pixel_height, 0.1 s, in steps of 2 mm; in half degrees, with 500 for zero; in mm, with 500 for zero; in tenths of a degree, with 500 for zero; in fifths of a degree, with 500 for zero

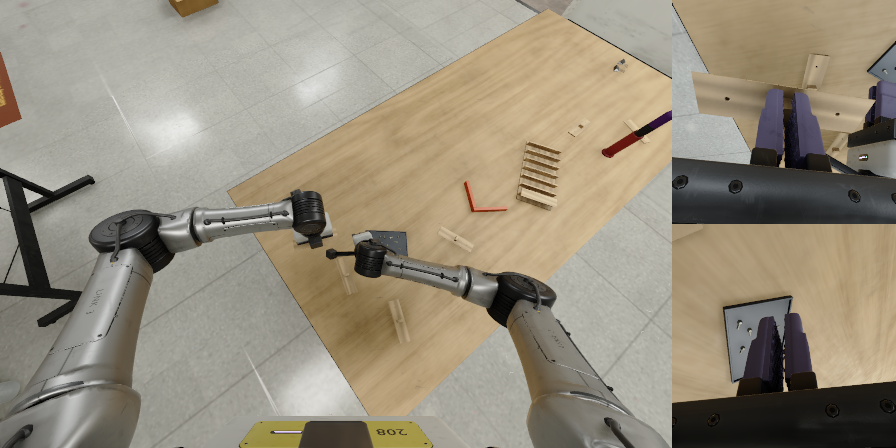R 84 742 227, -1 86 52, -28 -50 82, 6. L -60 647 212, 0 100 -1, 96 0 26, 7. Base. Head 0 69. Camera 1611, 0 93 37, 100 0 0

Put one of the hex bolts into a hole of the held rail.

R356243446524529528501 L314237482500500500493 B500500500
